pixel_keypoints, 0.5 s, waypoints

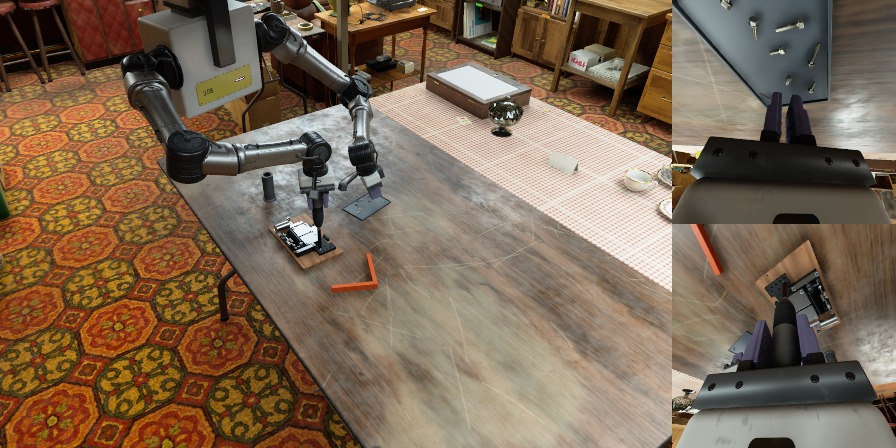R -52 -62 1508, 3 79 61, -99 12 -11, 32. L 135 -106 1827, 30 70 64, -27 -59 76, 10. Base. Camera 1083, -2 -79 -62

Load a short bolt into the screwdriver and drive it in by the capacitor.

R480413497486466497479467499 L529412500536448502540457498 B500500500
